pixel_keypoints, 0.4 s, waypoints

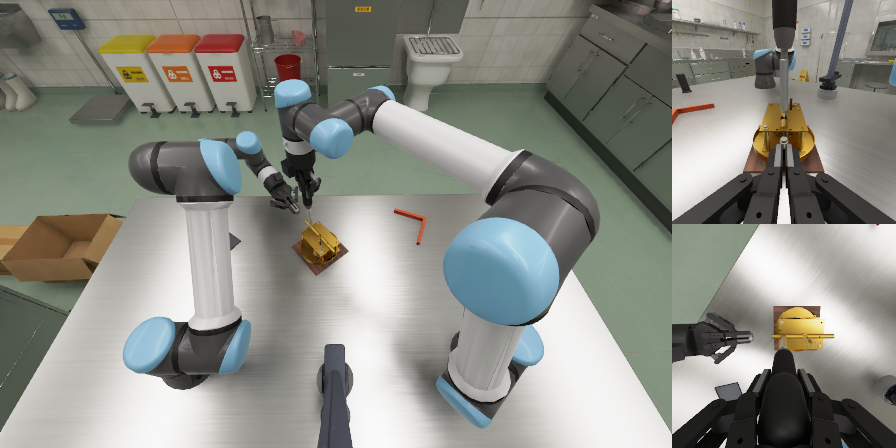R -90 -106 776, 1 59 80, 64 61 -46, 35. L -155 -59 973, 63 73 -28, -77 51 -38, 3. Camera 856, 0 -60 -80

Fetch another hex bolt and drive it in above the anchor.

R464396499465439496473451502 L440442499457477501460474497
